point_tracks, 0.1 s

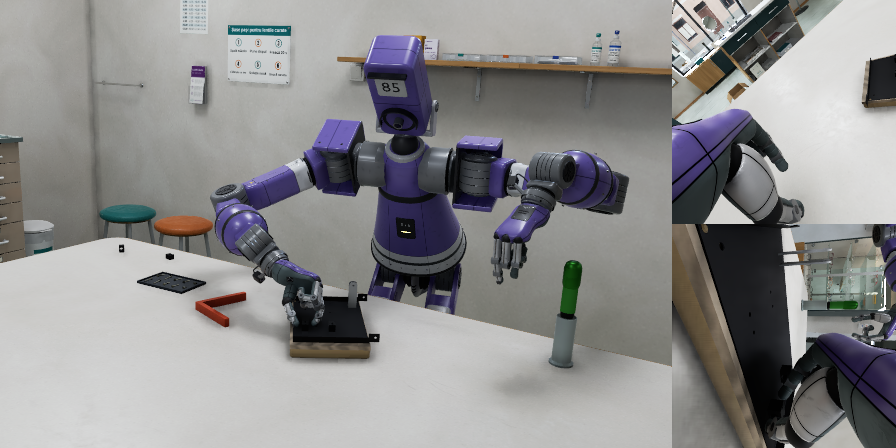R -64 202 1394, 7 78 -62, 100 -4 6, 13, tips 16 27 124, 16 66 125, 7 44 65, -10 42 59. L 327 96 1276, -4 97 23, 70 -13 70, 21, tips 15 -21 125, 16 -72 126, 6 -43 74, -10 -40 66. Base. Camera 1324, 4 -97 -23
0: (302.4, 272.2, 1.469)
1: (296.6, 320.1, 1.393)
2: (312.4, 319.4, 1.395)
3: (0.016, 0.027, 0.124)
4: (0.016, 0.066, 0.125)
5: (0.007, 0.044, 0.065)
6: (-0.010, 0.042, 0.059)
10: (512.6, 211.8, 1.249)
11: (511.8, 271.2, 1.291)
12: (500.5, 275.2, 1.262)
13: (0.015, -0.021, 0.125)
14: (0.016, -0.072, 0.126)
15: (0.006, -0.043, 0.074)
16: (-0.010, -0.040, 0.066)
base: (0.000, 0.000, 0.000)

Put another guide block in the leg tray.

0: (302.4, 272.2, 1.469)
1: (296.3, 320.1, 1.393)
2: (312.8, 319.3, 1.396)
3: (0.015, 0.026, 0.124)
4: (0.016, 0.068, 0.125)
5: (0.007, 0.044, 0.071)
6: (-0.010, 0.041, 0.065)
10: (512.5, 211.9, 1.249)
11: (511.8, 271.3, 1.291)
12: (500.4, 275.3, 1.261)
16: (-0.010, -0.041, 0.065)
